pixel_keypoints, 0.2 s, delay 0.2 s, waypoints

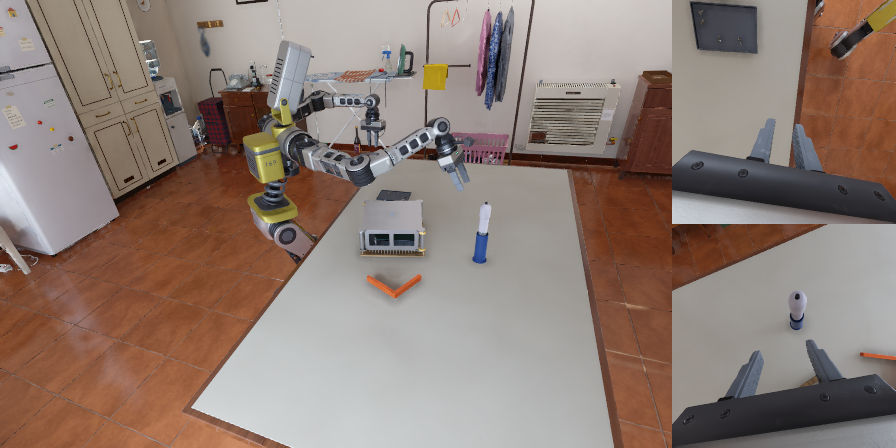R 432 -138 1314, 47 85 24, -52 48 -71, 60. L 185 -399 1931, 6 88 47, -85 -20 49, 26. Base. Camera 873, -9 -85 -52

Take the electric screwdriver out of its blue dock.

R630402455649443450644457453 L535344500533379498539380502 B500500500
